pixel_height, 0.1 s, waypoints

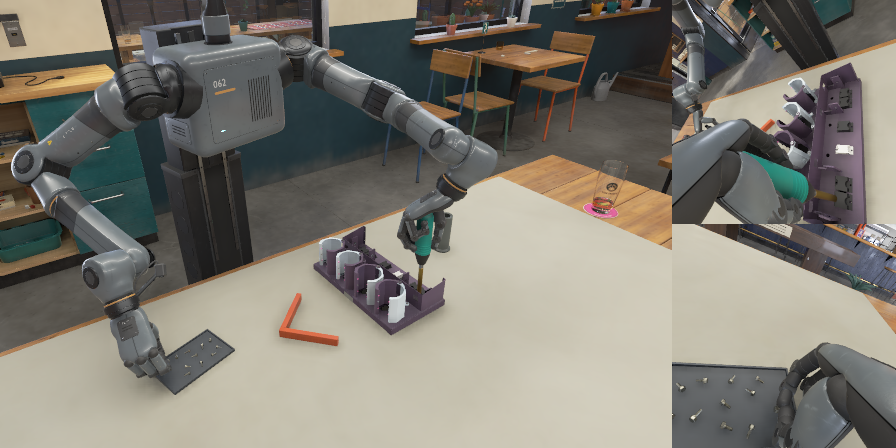R -355 714 644, 21 97 14, 34 6 -94, 0, tips 17 39 107, 24 51 109, 6 44 68, -13 42 60. L 189 561 852, 9 99 -14, 97 -12 -19, 28, tips 17 -25 124, 26 -71 125, 6 -68 124, -14 -43 56. Base. Camera 731, -1 51 86, 100 1 0

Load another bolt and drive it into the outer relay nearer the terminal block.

R164365017500500500500t500502499i500498499m500500500r500500500 L423242172500499500486t502473491i499516496m500510496r500501501 B500500500
